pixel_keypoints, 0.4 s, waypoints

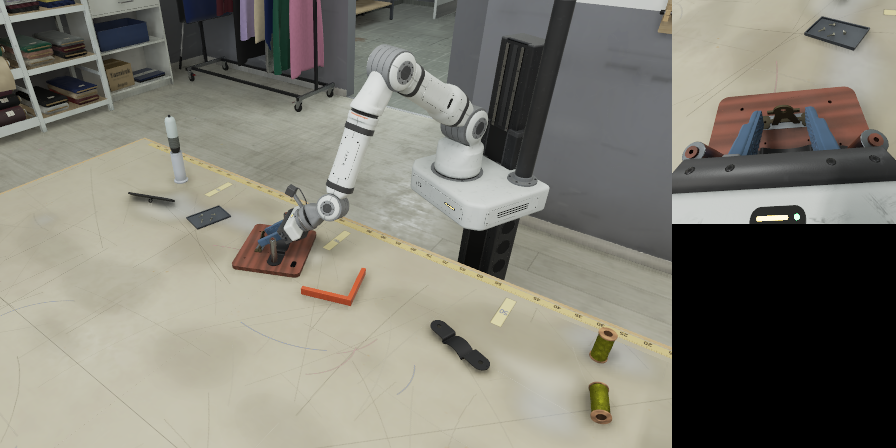R -194 34 1385, -83 36 42, 19 -52 83, 48. Base. Camera 844, 0 -83 -55

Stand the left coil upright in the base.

R470481485431514485439494486
